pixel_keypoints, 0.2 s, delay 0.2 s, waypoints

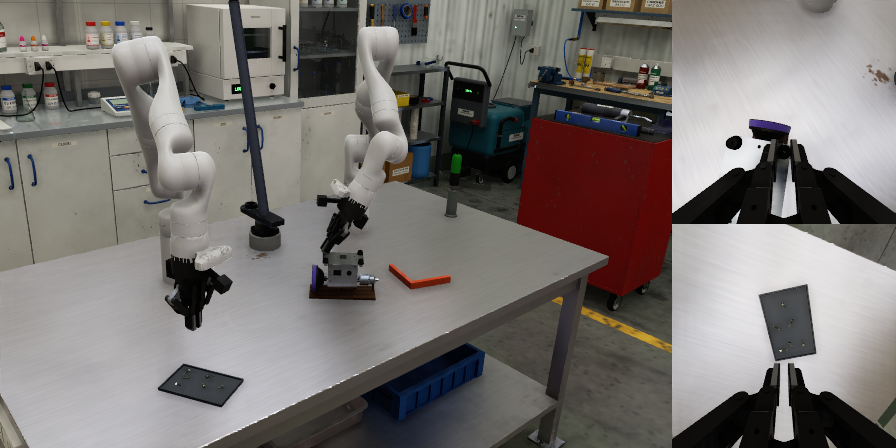R -291 190 1292, -4 93 36, -52 29 -80, 9. L -21 54 1718, -52 82 23, -17 -37 91, 14. Camera 804, 4 -93 -36

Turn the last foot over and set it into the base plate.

R358564497365639500357650495 L515475500491527496493531504
